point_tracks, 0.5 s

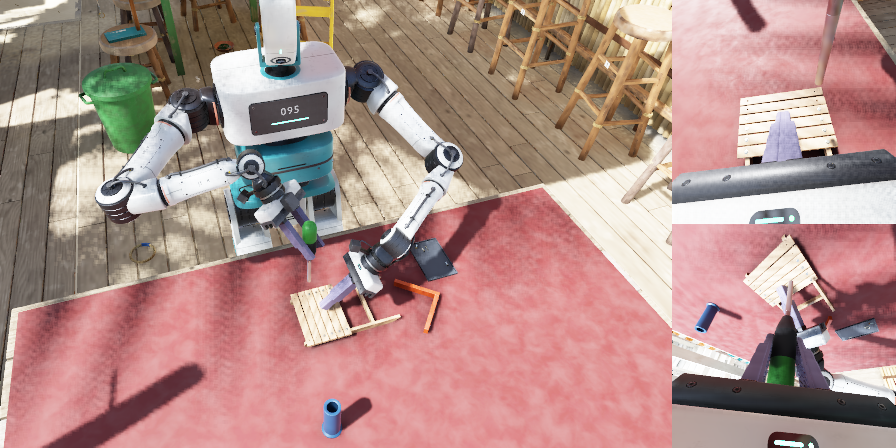R -55 61 1255, 54 76 37, 48 -63 61, 35. L -27 214 1365, -68 65 35, -32 -69 65, 0. Base. Camera 1186, 1 -69 -72
0: (284.6, 210.2, 1.211)
1: (306.9, 255.4, 1.238)
2: (318.2, 240.6, 1.272)
10: (355.9, 275.8, 1.323)
11: (323.6, 300.2, 1.372)
12: (325.9, 306.2, 1.359)
base: (0.000, 0.000, 0.000)

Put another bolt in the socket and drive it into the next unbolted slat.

0: (292.7, 198.6, 1.177)
1: (310.9, 246.4, 1.199)
2: (317.5, 242.3, 1.208)
10: (376.7, 253.1, 1.344)
11: (348.8, 278.7, 1.407)
12: (353.7, 286.3, 1.393)
